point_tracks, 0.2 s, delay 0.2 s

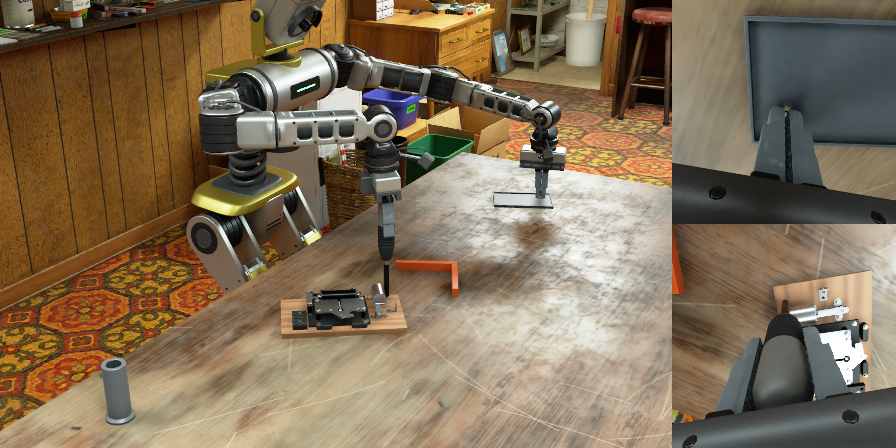R 99 5 1775, 9 92 39, 13 38 -92, 32. L 530 -80 2356, 3 91 41, -95 -10 30, 2. Base. Camera 853, -2 -92 -38
0: (381.7, 167.6, 1.728)
1: (383.3, 220.4, 1.799)
2: (388.2, 230.7, 1.751)
10: (542.6, 148.0, 2.307)
11: (535.5, 191.5, 2.360)
12: (544.1, 192.3, 2.353)
base: (0.000, 0.000, 0.000)

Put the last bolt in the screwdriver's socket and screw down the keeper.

0: (381.9, 169.8, 1.730)
1: (384.8, 225.7, 1.786)
2: (386.7, 229.6, 1.768)
10: (542.7, 148.8, 2.308)
11: (535.8, 192.2, 2.360)
12: (543.8, 192.9, 2.354)
